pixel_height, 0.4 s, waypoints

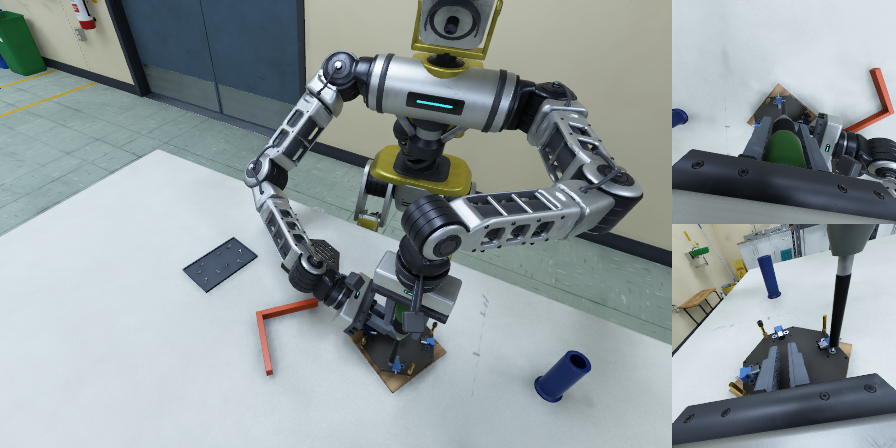R 144 615 363, 86 37 -35, -38 -1 -93, 13. L 125 490 300, -1 100 -1, -88 0 48, 36. Base. Camera 658, 3 68 73, 100 -4 0

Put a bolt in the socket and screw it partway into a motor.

R397328043501500501500 L402322167500500500490 B500500500
